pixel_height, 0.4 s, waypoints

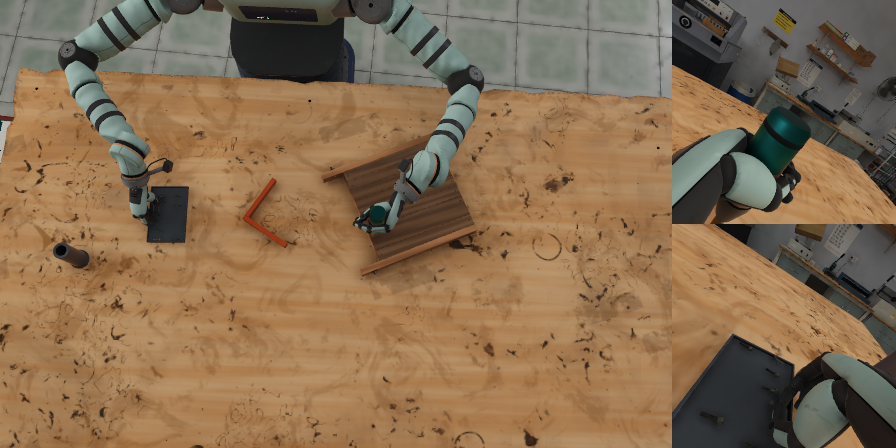R -452 1459 400, 20 98 -6, -30 0 -95, 0, tips 15 33 90, 16 44 92, 6 36 58. L 57 1300 341, -98 20 -10, -12 -8 99, 0, tips 15 -43 99, 20 -45 105, 4 -34 100. Base. Camera 1466, 1 97 25, 100 -1 0

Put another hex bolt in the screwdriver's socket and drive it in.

R153212030500501499500t500502500i500498498m500500500 L353229164516500493500t509483490i496519489m500501499
